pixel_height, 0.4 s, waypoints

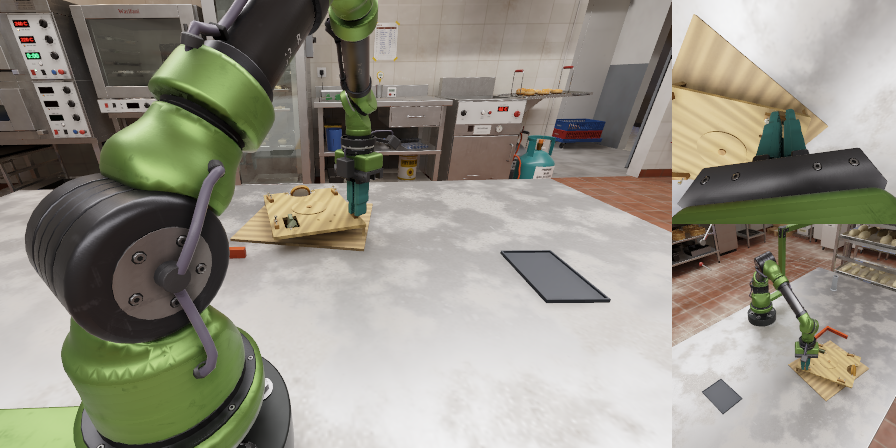R 43 257 626, 0 100 0, 66 0 -76, 8. Camera 314, -1 43 90, 100 1 0

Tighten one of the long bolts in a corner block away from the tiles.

R357207057500500500499
